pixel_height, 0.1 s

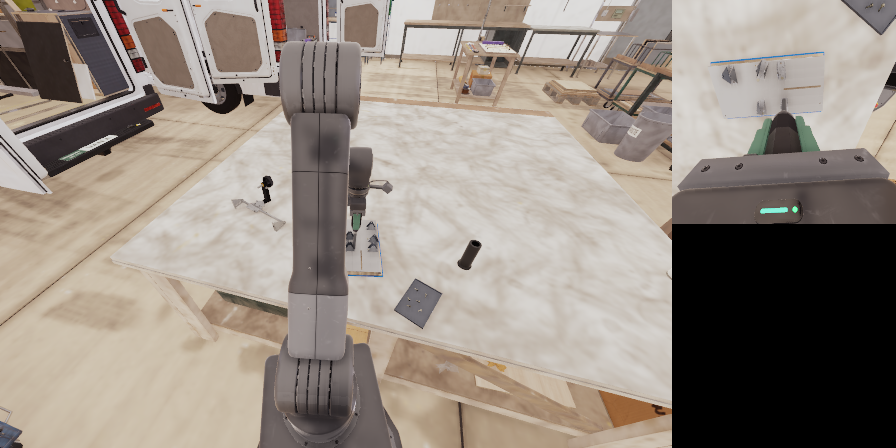R 67 574 627, 1 100 0, -4 0 -100, 32. Base. Camera 736, 0 68 73, 100 0 0

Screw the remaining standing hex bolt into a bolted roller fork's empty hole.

R355221161500500501490 B500500500
